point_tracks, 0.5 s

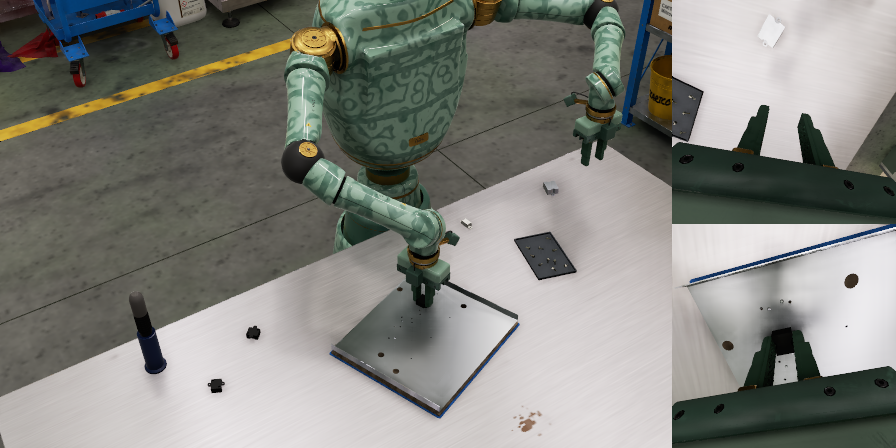R 197 168 1885, 6 76 65, 77 38 -51, 22. L 639 -166 2077, 6 77 64, 87 -35 35, 36. Base. Camera 1380, -5 -77 -64
0: (422.5, 258.3, 1.808)
1: (414.5, 293.2, 1.896)
2: (429.8, 301.0, 1.875)
10: (598.4, 115.4, 2.001)
11: (599.8, 152.8, 2.087)
12: (582.9, 160.1, 2.067)
base: (0.000, 0.000, 0.000)

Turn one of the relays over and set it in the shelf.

0: (422.2, 259.4, 1.811)
1: (411.6, 293.0, 1.904)
2: (432.3, 303.5, 1.875)
10: (598.4, 115.5, 2.001)
11: (599.8, 152.8, 2.087)
12: (582.8, 160.1, 2.067)
